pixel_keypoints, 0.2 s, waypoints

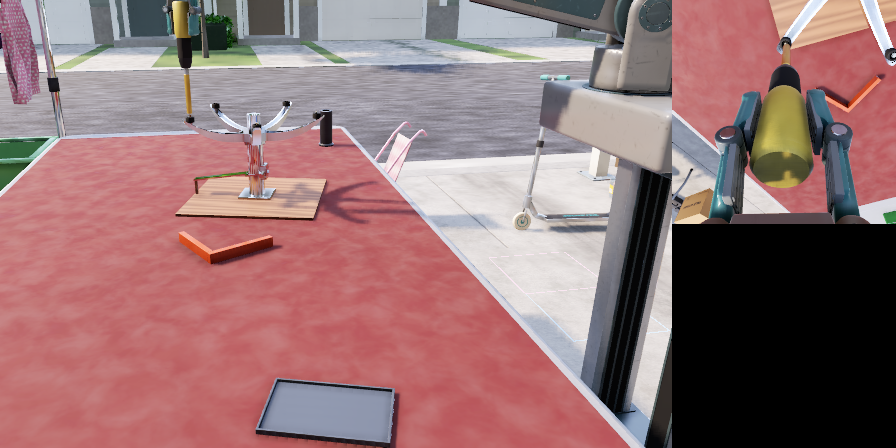R -311 -401 1223, -2 93 37, 95 14 -28, 34. Base. Camera 456, 0 -93 -36

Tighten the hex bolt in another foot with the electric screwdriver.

R343124500339206499356206502 B500500500
